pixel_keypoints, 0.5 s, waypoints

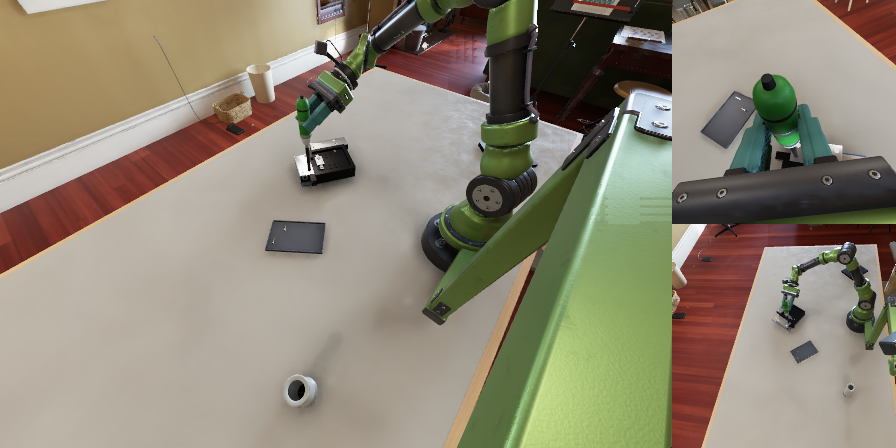R -77 -258 602, -70 69 18, -54 -68 50, 31. Camera 537, 0 -59 -81

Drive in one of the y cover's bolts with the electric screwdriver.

R502291501472351519468346494
